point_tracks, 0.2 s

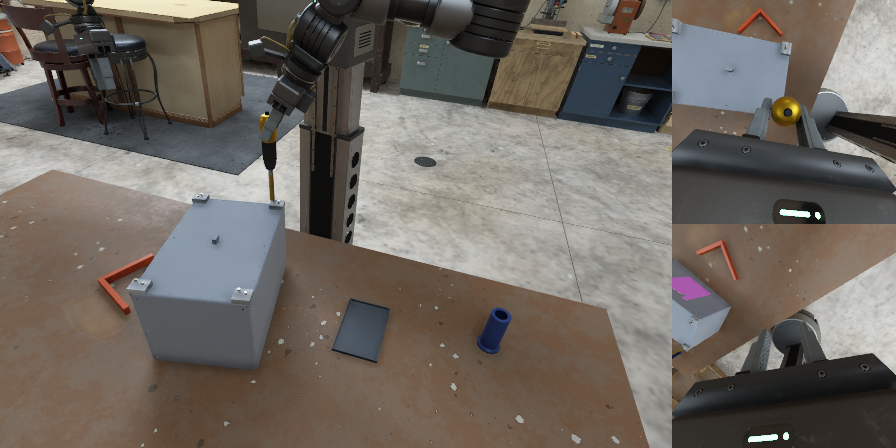R -583 -354 985, 8 91 41, -74 -22 63, 39. L -134 -187 774, -51 65 56, 14 -58 80, 34. Base. Camera 678, 5 -81 -58
0: (89.3, 31.0, 0.935)
1: (109.7, 83.6, 0.966)
2: (101.0, 83.6, 1.003)
10: (295.6, 77.6, 0.707)
11: (271.8, 124.3, 0.795)
12: (264.2, 134.6, 0.752)
base: (0.000, 0.000, 0.000)

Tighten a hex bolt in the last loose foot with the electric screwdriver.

0: (89.3, 31.1, 0.935)
1: (109.7, 83.6, 0.966)
2: (101.0, 83.6, 1.003)
10: (295.6, 77.7, 0.707)
11: (269.5, 127.5, 0.782)
12: (266.6, 131.3, 0.766)
